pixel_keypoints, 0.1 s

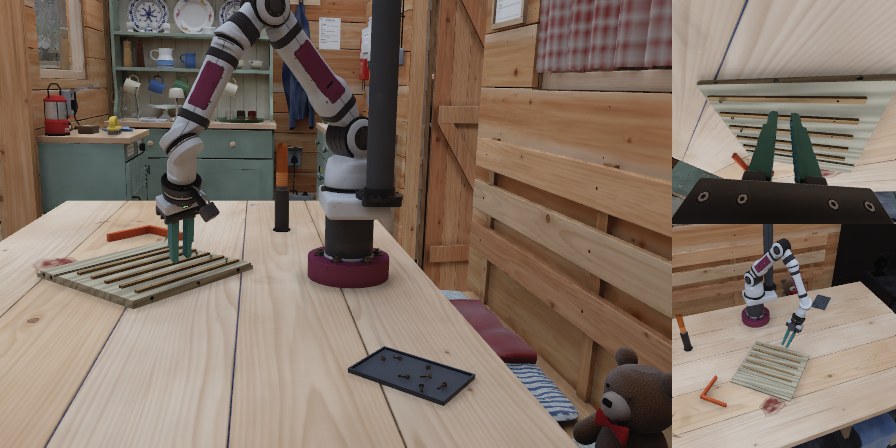R -297 56 1173, -16 78 61, -75 31 -59, 16. Camera 1149, 2 -98 -22

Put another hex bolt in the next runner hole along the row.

R348469481349539481335552476
